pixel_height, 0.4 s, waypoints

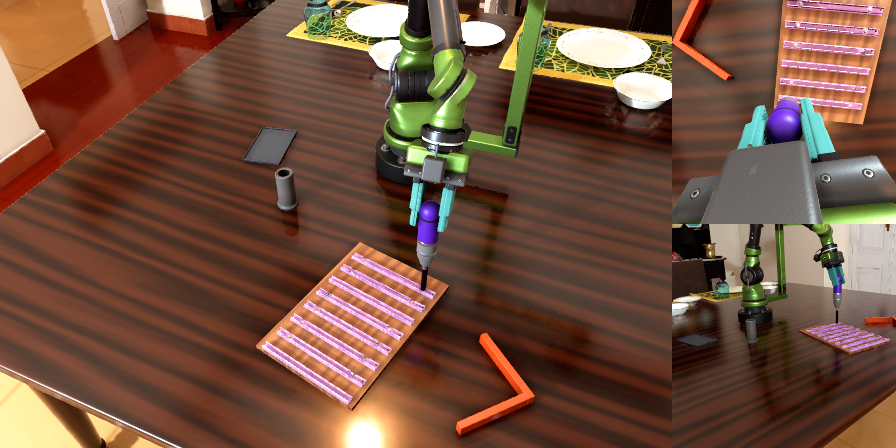R 124 625 685, -13 94 -32, -93 0 36, 35. Camera 819, -3 68 74, 100 4 0

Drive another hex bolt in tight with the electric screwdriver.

R429218194499500499465
